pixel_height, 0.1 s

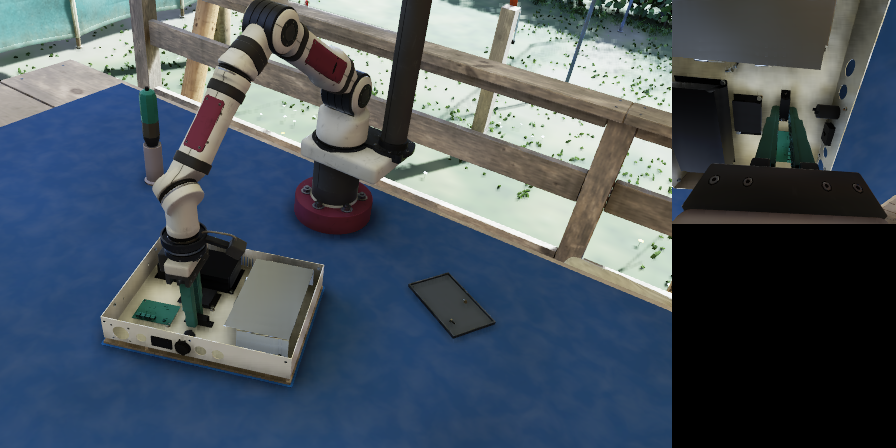R -168 738 733, 5 100 -1, -20 0 -98, 12. Camera 768, 6 58 81, 100 -9 0

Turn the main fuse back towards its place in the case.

R194314030500500503497
